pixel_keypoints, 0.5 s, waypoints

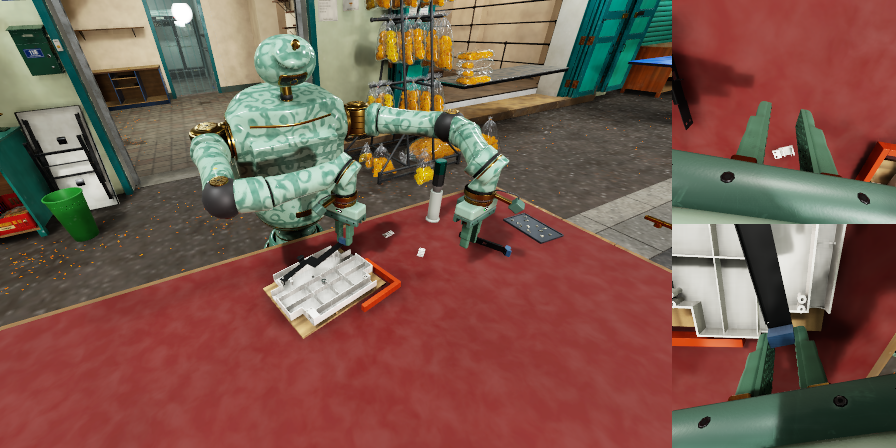R 25 43 871, 3 83 55, -80 -31 51, 20. L 349 43 800, 5 84 55, -80 36 -48, 25. Base. Camera 598, -5 -83 -55

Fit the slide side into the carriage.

R522472526524527529520522521 L640463500
